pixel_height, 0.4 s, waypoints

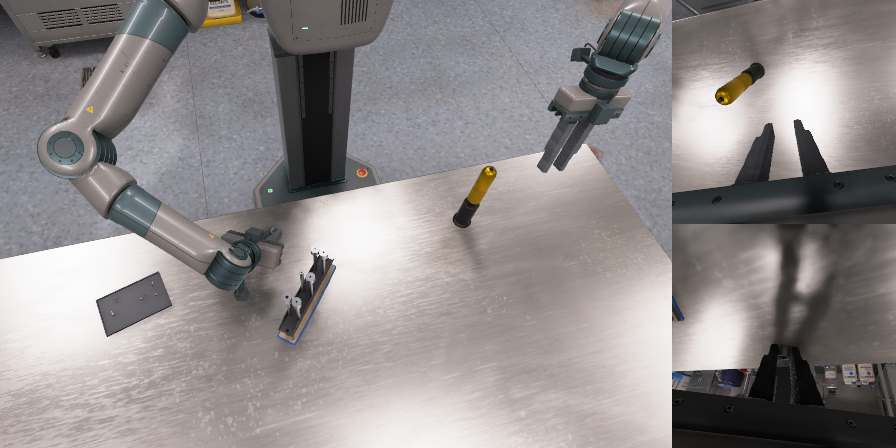R -133 904 493, 20 71 68, -96 1 28, 18. L 470 660 532, -7 97 -24, 96 13 23, 30. Camera 922, 2 87 50, 100 -3 0

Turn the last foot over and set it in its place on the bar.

R273227044485489484482 L551163262
